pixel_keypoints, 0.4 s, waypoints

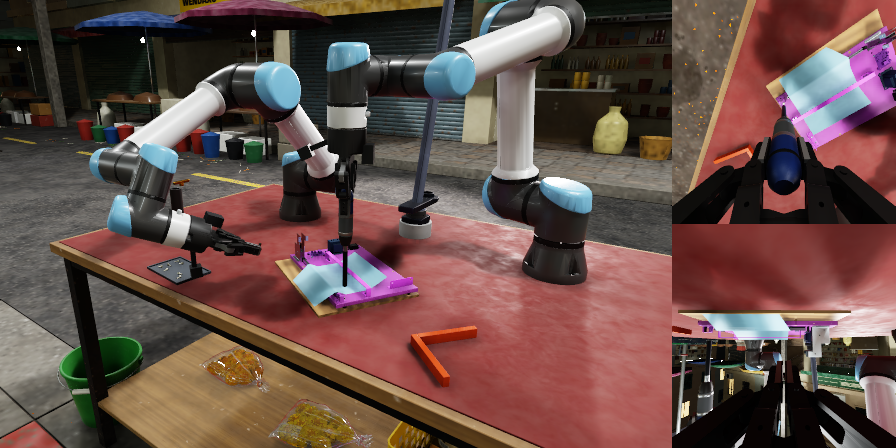R -198 56 1057, 84 26 48, -41 -28 87, 2. L 20 -43 922, -1 95 31, 17 -31 94, 29. Camera 482, 0 -95 -31

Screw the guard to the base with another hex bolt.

R362515500414536503412533497 L510369497510458482508462512
